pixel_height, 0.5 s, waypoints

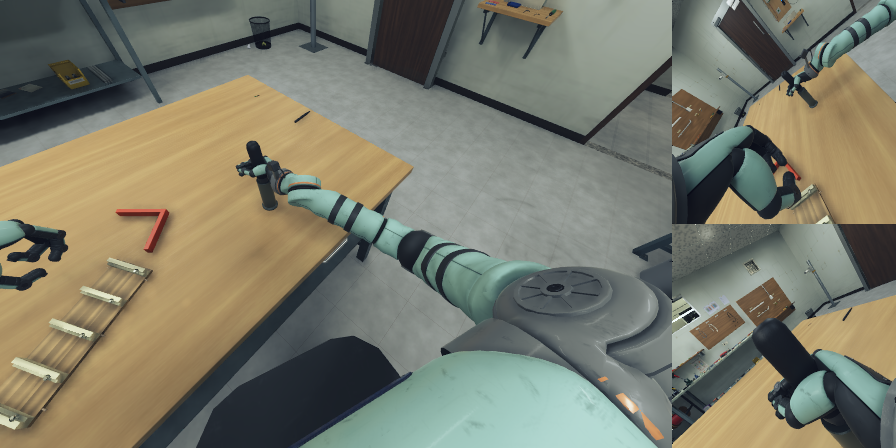R -222 435 466, -99 15 -1, 1 12 99, 0, tips 12 34 100, 19 35 103, 3 26 97. L -378 328 134, 0 100 0, -17 0 -99, 4, tips 14 -28 91, 15 -52 91, 5 -36 62. Base. Head -26 48. Camera 580, 5 82 57, 100 -6 0

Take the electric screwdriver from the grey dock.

R235153189500500500500t506520490i492483488m499497497 L050266252500500500499t500500500i500500500m500500500 B500500500 E500500
